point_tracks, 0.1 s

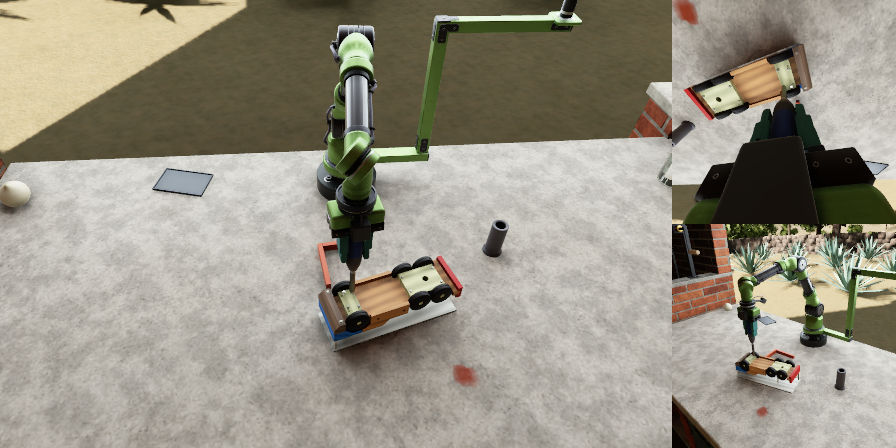R 34 53 927, 0 70 72, -98 16 -16, 33. Camera 1685, 1 -70 -71
0: (354.8, 205.5, 0.841)
1: (366.0, 248.5, 0.931)
2: (339.4, 253.1, 0.923)

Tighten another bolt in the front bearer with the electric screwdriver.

0: (355.2, 203.4, 0.836)
1: (358.3, 248.3, 0.923)
2: (348.1, 250.0, 0.920)
